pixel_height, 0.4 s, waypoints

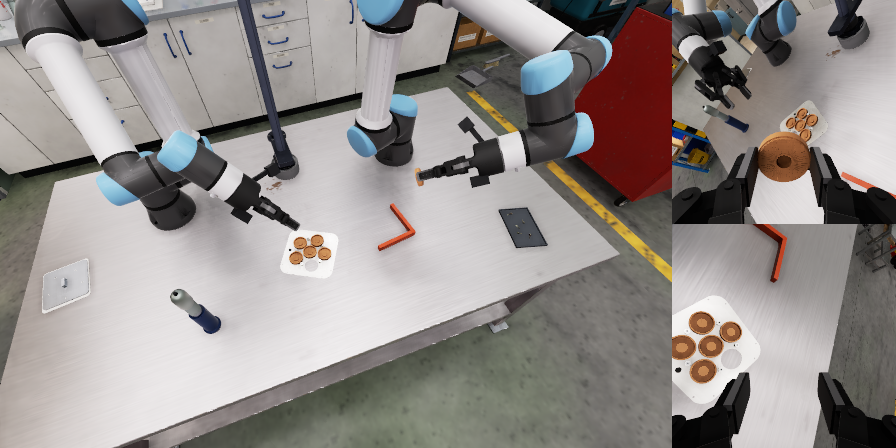R -142 596 436, 66 75 -9, 53 -55 -65, 55. L 197 517 505, -89 45 10, 39 63 67, 42. Camera 829, -3 81 58, 100 4 0

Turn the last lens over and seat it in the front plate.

R283217270530529474501 L393188370503499536488
